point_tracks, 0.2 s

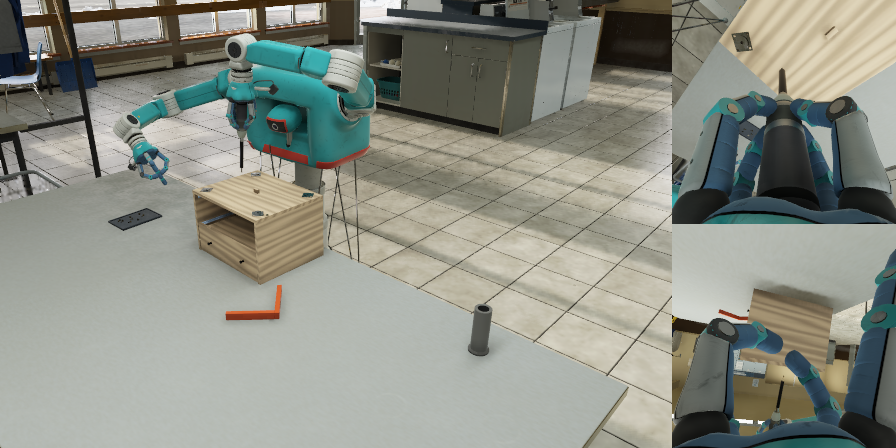R -582 -160 1915, 59 79 -17, 81 -55 21, 8, tips 0 -11 111, 91 0 113, 0 11 111, -93 0 111. L -267 -285 1650, -7 88 48, 72 38 -58, 22, tips 0 16 122, 17 0 122, 0 -20 122, -19 0 122. Base. Camera 1588, 0 -90 -43
0: (140.2, 146.8, 1.935)
1: (155.6, 177.0, 1.912)
2: (163.0, 172.4, 1.918)
3: (0.000, -0.011, 0.111)
4: (0.091, 0.000, 0.113)
5: (0.000, 0.011, 0.111)
6: (-0.093, 0.000, 0.111)
10: (241.0, 81.5, 1.593)
11: (246.1, 125.3, 1.638)
12: (236.7, 121.2, 1.663)
13: (0.000, 0.016, 0.122)
14: (0.017, 0.000, 0.122)
15: (0.000, -0.020, 0.122)
16: (-0.019, 0.000, 0.122)
base: (0.000, 0.000, 0.000)

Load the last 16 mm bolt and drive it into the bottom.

0: (137.5, 145.4, 1.932)
1: (151.7, 176.7, 1.912)
2: (159.4, 173.8, 1.928)
4: (0.095, 0.000, 0.110)
5: (0.000, 0.010, 0.111)
6: (-0.096, 0.000, 0.108)
10: (250.6, 79.8, 1.576)
11: (254.3, 123.5, 1.624)
12: (248.1, 121.1, 1.640)
13: (-0.001, -0.009, 0.105)
14: (-0.018, 0.008, 0.095)
15: (-0.004, 0.009, 0.102)
16: (0.019, 0.007, 0.092)
